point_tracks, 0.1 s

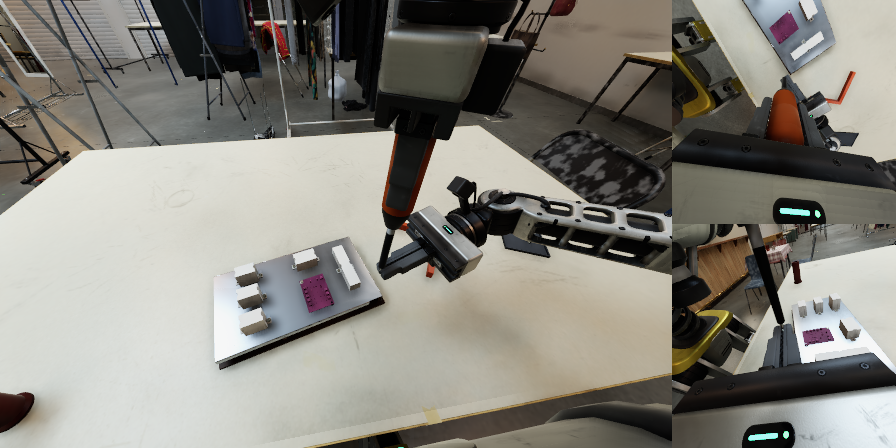R 78 69 344, -90 42 -12, -40 -66 64, 2. L 69 -40 224, 0 69 72, 44 -65 62, 34. Base. Head -8 46. Camera 444, 0 -69 -72
0: (451.1, 234.2, 0.358)
1: (389.5, 273.5, 0.337)
2: (381.9, 262.4, 0.351)
10: (448.0, 21.6, 0.137)
11: (410.2, 169.3, 0.240)
12: (396.3, 198.6, 0.207)
base: (0.000, 0.000, 0.000)
head: (-0.146, 0.804)

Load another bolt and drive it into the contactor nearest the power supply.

0: (450.3, 234.5, 0.357)
1: (388.2, 273.5, 0.337)
2: (381.2, 263.2, 0.349)
10: (448.4, 20.1, 0.136)
11: (406.4, 177.1, 0.229)
12: (401.3, 187.8, 0.217)
